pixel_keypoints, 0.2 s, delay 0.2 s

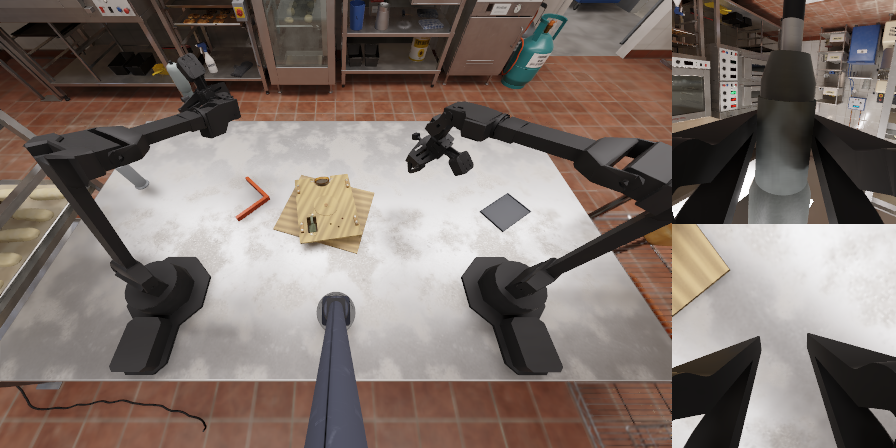R 242 -170 687, -11 37 92, 76 -56 32, 30. L -442 -380 674, -82 -38 43, -55 72 -41, 29. Head 0 60. Camera 1412, 0 -50 -87

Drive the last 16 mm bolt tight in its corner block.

R597374500 L401326493375317509387308500
